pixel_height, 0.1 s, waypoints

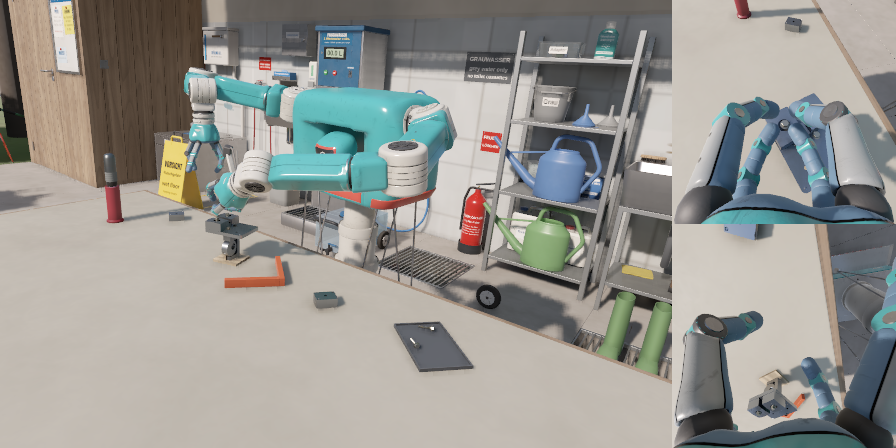R -359 291 1345, 1 100 0, 98 -1 -21, 54, tips 0 -33 123, 96 0 109, 0 34 123, -96 0 108. L -258 314 1084, -53 51 68, 33 -61 72, 17, tips 0 15 123, 15 0 123, 0 -15 123, -15 0 123. Base. Camera 470, 2 31 95, 100 -6 0

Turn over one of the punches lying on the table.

R204166182501501500502t500498500i500500500m500501500r501500502 L219200158500500500499t500500500i500500500m500500500r501500500 B500500499
